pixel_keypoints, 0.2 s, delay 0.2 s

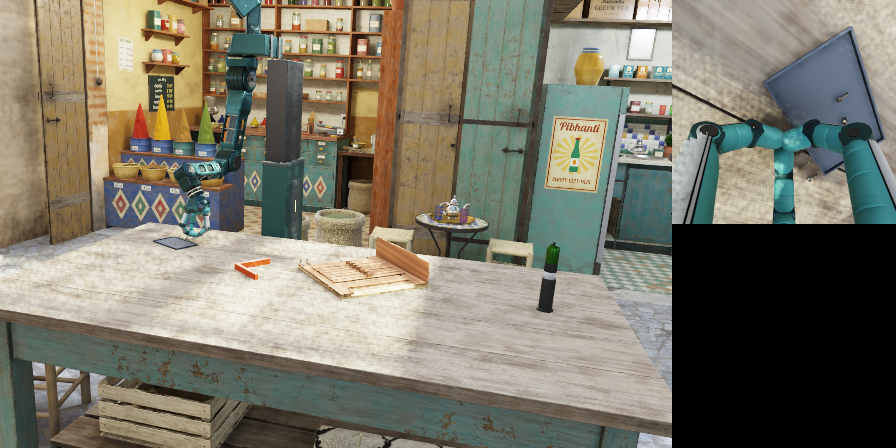R -547 49 2185, -19 98 8, -97 -20 13, 0, tips 0 -9 136, 5 3 135, -8 5 136. Base. Camera 605, 5 -97 -23

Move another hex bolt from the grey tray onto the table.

R362475503359522504356521504t500508494i491495494m512494490 B500500500
